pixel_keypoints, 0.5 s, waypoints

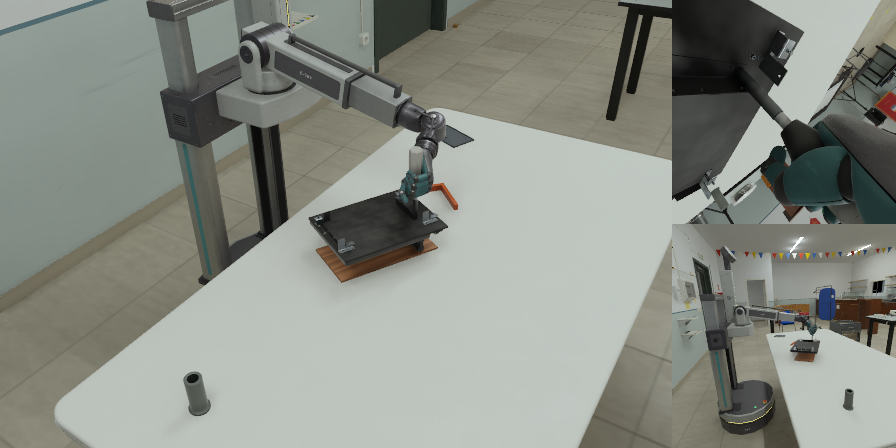R 161 -78 1688, -83 48 -28, 56 74 -38, 0, tips 37 65 102, 19 31 74, 6 29 74, -8 26 68, -21 27 68. Base. Camera 1103, -4 -82 -57

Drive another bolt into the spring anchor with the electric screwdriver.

R598398491559425490564433490t497506497i501498493m500500497r500501490l503501486 B500500500
